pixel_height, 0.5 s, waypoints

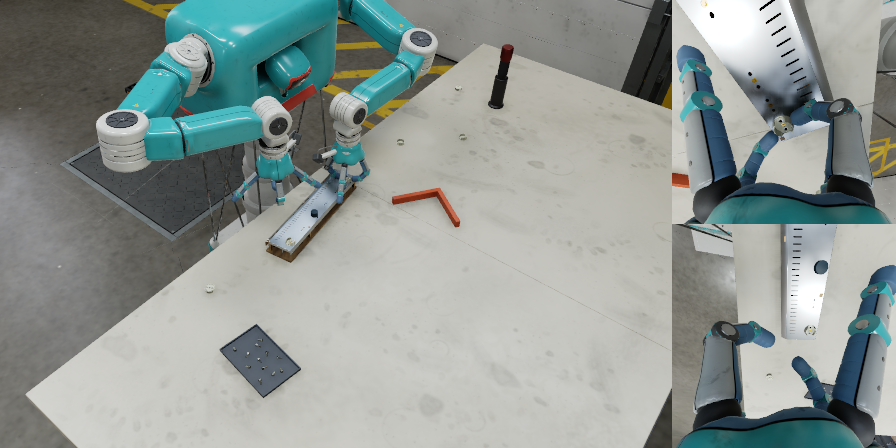R -130 952 1067, 0 100 0, 25 0 -97, 30, tips 0 -22 111, 95 0 110, 0 22 111, -96 0 108. L 32 1053 1241, 0 100 -1, -98 0 22, 23, tips 0 18 111, 92 0 113, 0 -18 111, -91 0 113. Base. Camera 1091, 0 70 71, 100 0 0

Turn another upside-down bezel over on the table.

R276194138500500500499t500500500i501500499m500500500r500500500 L346174055500500500506t500503500i503500497m500497500r496500497
